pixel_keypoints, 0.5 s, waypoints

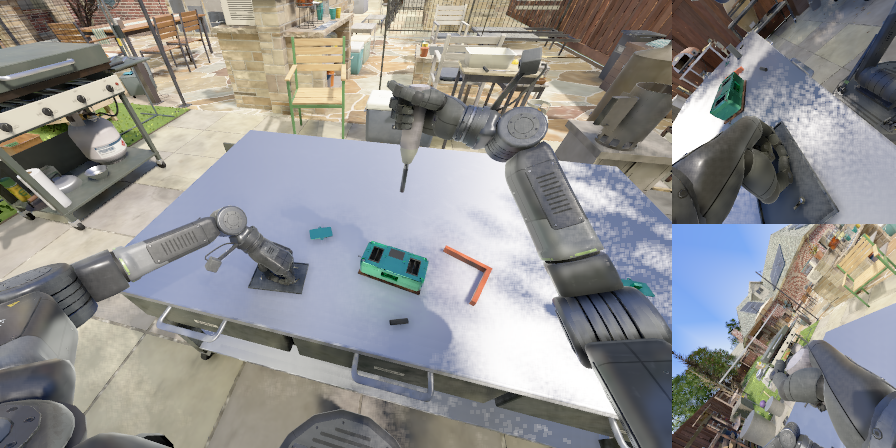R 84 -216 436, -98 7 -16, -16 -72 68, 0, tips 36 63 103, 20 35 73, 5 33 73, -9 28 69, -21 27 69. L -152 160 683, 1 70 71, -96 -18 19, 0, tips 17 -39 106, 19 -52 108, 7 -44 70, -10 -41 62, -21 -39 57. Base. Head 14 42. Camera 597, -1 -70 -71

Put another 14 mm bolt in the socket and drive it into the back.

R608316496548318498545312498t498511494i501509478m500509482r499512482l499513477 L436544493t500498499i500502498m500500497r500499497l500499498 B500500500
